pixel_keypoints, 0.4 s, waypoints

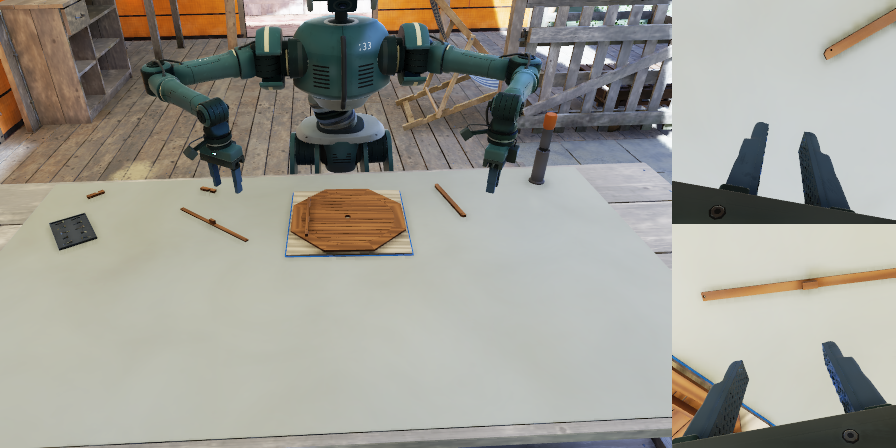R -290 -105 1381, 5 80 60, -85 -28 44, 64. L 399 -100 1316, 1 83 56, 46 -50 73, 28. Base. Camera 793, -1 -83 -55

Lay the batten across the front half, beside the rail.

R363378500381446493361432499 L662376500 B500500500
